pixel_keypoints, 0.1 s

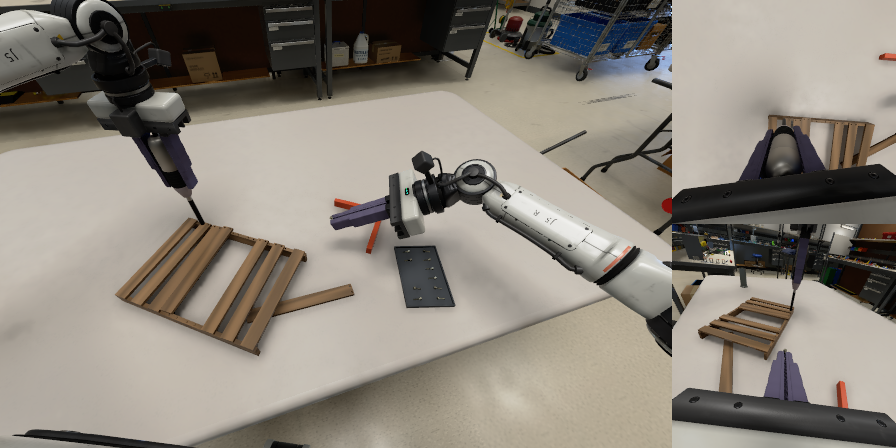R 5 -5 559, -87 25 42, 11 -74 66, 2. L -313 -88 545, 0 65 76, 99 9 -8, 36. Base. Head 6 48. Camera 509, 0 -67 -74

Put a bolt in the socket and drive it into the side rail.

R557471499501499503502491496 L313354500349436504339435499 B500500500
